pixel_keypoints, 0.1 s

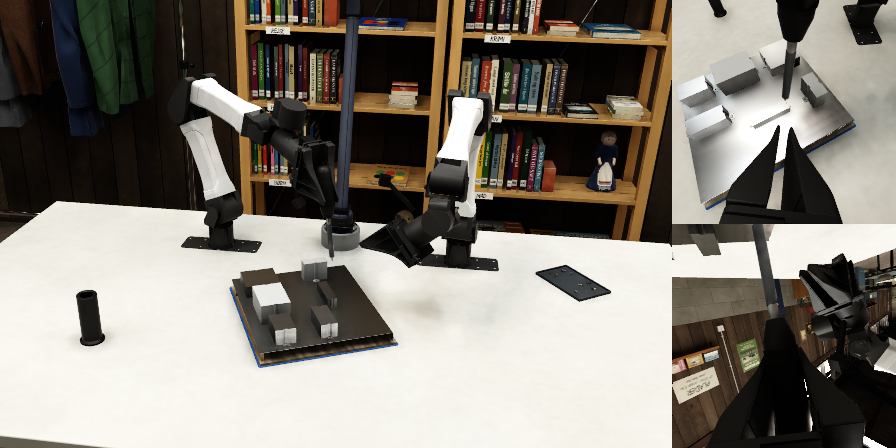R -16 -52 1518, 59 54 -60, 79 -22 58, 33. L 62 39 1528, -78 53 32, 29 -16 95, 10. Camera 791, 2 -92 -40

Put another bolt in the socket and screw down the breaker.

R456423493480476502496469499 L574481500530524500526528500
